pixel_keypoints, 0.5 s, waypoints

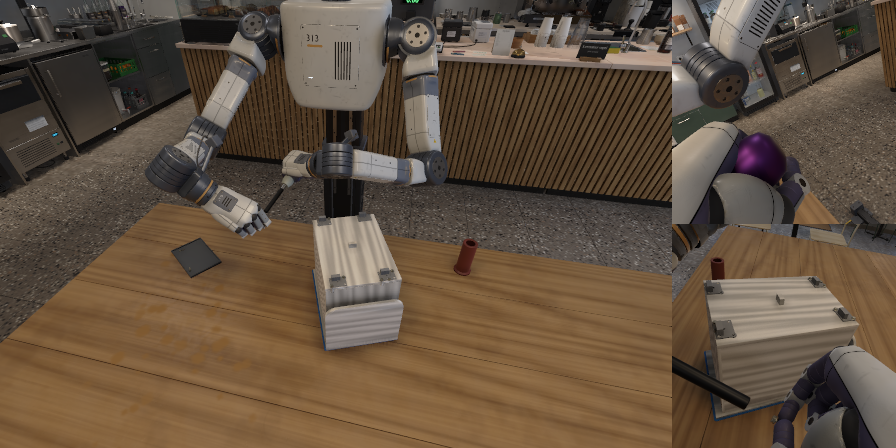R -183 3 784, 21 47 86, 88 30 -38, 0, tips 18 41 106, 19 53 108, 6 45 63, -10 43 56, -22 41 51. L -100 -130 932, -12 39 91, 84 54 -12, 0, tips 36 -65 102, 20 -35 71, 5 -34 70, -9 -32 64, -22 -31 61. Base. Camera 712, 0 -79 -62

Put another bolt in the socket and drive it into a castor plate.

R404450512422490512431494510t502511492i503490494m500500500r500500500l500500501 L465391500466432499460427500t498495497i501493482m502489487r499490492l500491489 B500500500
